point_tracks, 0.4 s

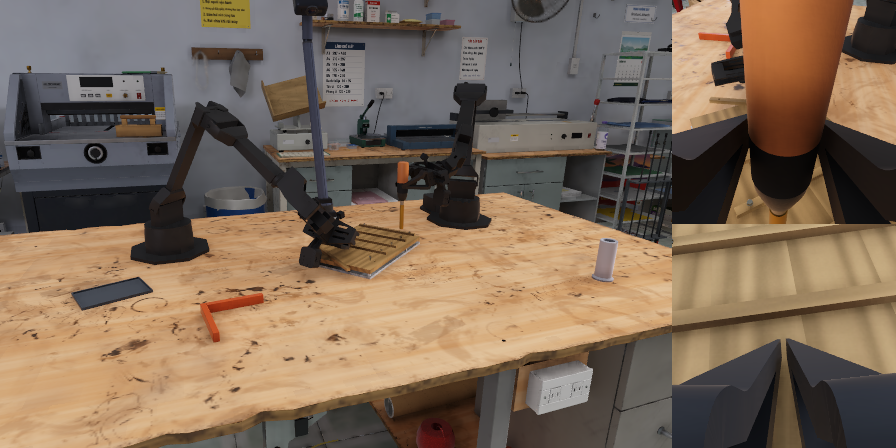R 27 61 1292, 44 47 77, 80 18 -57, 3. L 183 -106 1336, -84 41 -34, -47 -25 85, 30. Camera 1230, 1 -96 -29
0: (324.4, 224.9, 1.200)
1: (341.6, 244.9, 1.298)
2: (348.5, 246.7, 1.285)
10: (435.2, 168.4, 1.377)
11: (396.3, 183.0, 1.357)
12: (406.9, 186.3, 1.315)

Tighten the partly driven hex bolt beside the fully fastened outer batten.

10: (436.9, 174.4, 1.378)
11: (398.2, 189.0, 1.358)
12: (406.0, 192.0, 1.324)
